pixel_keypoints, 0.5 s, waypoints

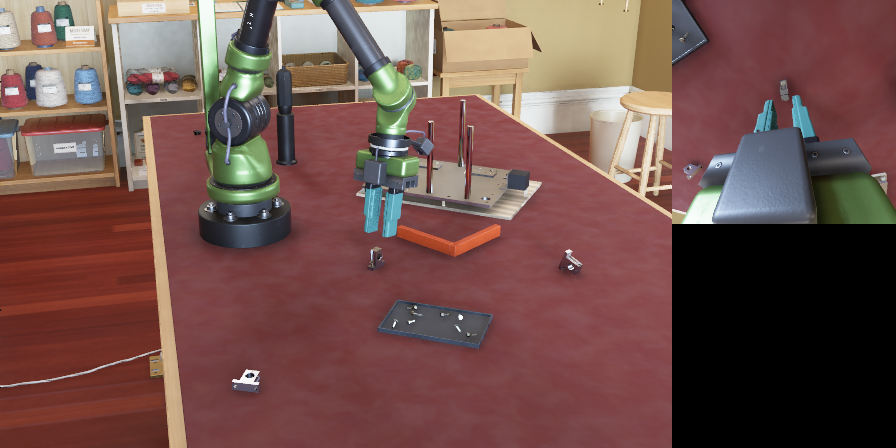R 74 4 1467, -9 97 24, -81 -21 54, 25. Camera 617, -1 -93 -37

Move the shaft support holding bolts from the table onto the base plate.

R548430506552540505529530505
